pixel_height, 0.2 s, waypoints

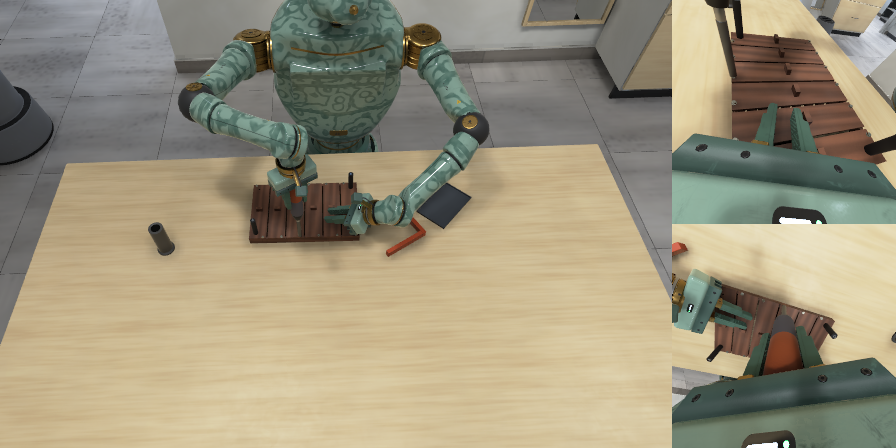R -115 1000 780, 0 100 0, -85 0 -52, 34. L -29 1149 841, -84 46 28, 32 0 95, 20. Base. Camera 1190, -1 82 58, 100 1 0

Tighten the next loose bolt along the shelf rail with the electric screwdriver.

R295201184500500500466 L330215038500500499500 B500500500
